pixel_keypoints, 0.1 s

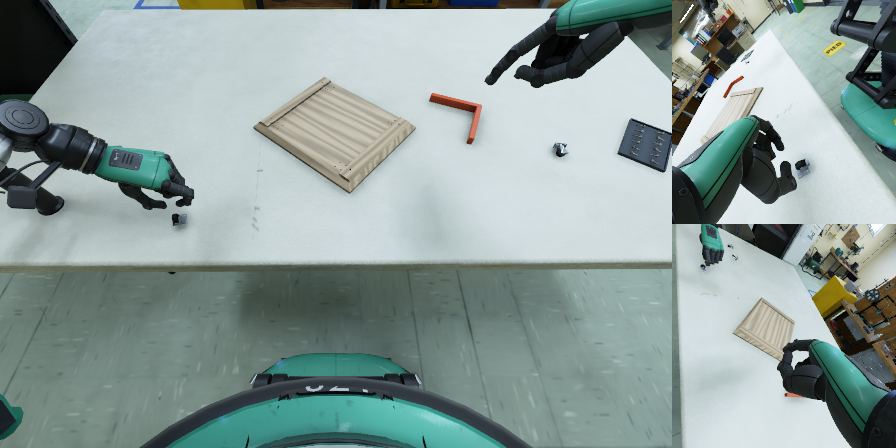R 269 -171 376, 0 50 87, -70 -62 36, 0, tips 32 78 94, 28 110 122, 5 41 64, -10 38 58, -22 37 55. L -310 -34 548, 5 49 87, -99 11 -1, 8, tips 17 -31 105, 18 -64 108, 7 -43 73, -10 -40 65, -21 -39 58. Base. Head 0 52. Camera 503, 0 -50 -87

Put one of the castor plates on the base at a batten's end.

R779142502709310501694300501t500500500m500499501r500500500l500500500 L296422520329484516346480517t500502501i500498501m500500500r500500502l500500500 B500500500
